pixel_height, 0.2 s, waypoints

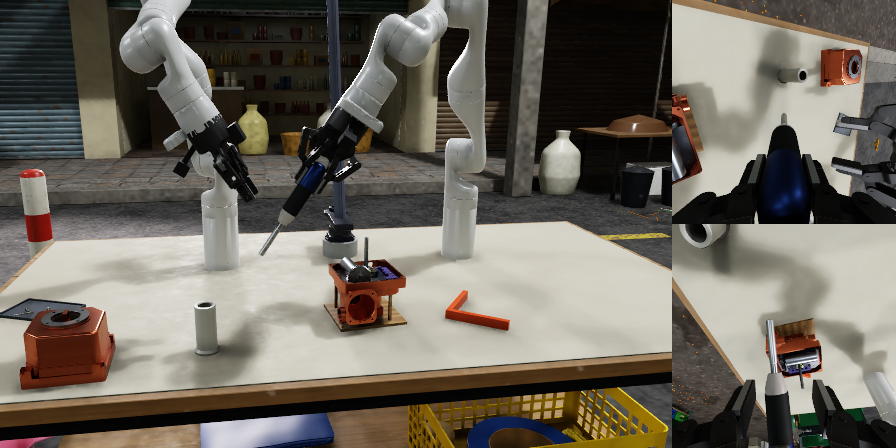R -171 225 1118, 52 85 8, -5 -6 100, 50. L -46 204 1122, -55 83 -9, -82 -56 -13, 32. Camera 513, 0 25 97, 100 0 0

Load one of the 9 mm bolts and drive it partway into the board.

R222201261506511508480 L311177310500500500490
